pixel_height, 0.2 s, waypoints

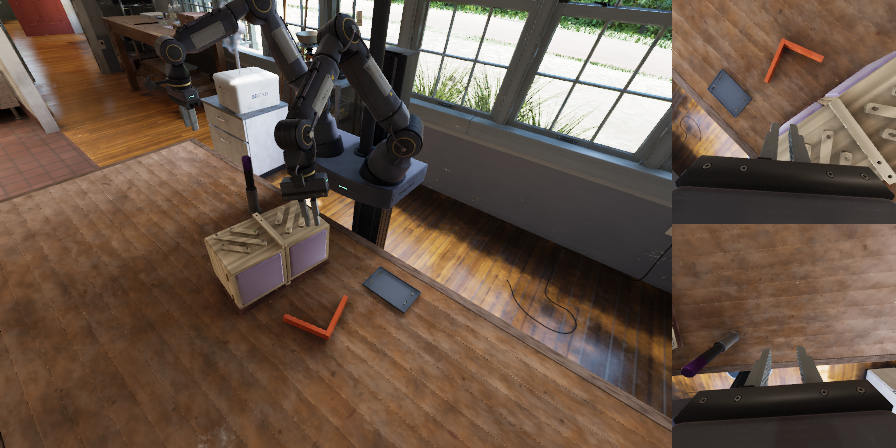R -473 434 993, 0 100 0, -76 0 65, 36. L -39 508 599, 19 96 -19, -98 20 4, 13. Base. Camera 725, 3 65 76, 100 -5 0

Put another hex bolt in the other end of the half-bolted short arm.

R190124291500500500500 L330226212518513486500 B500500500
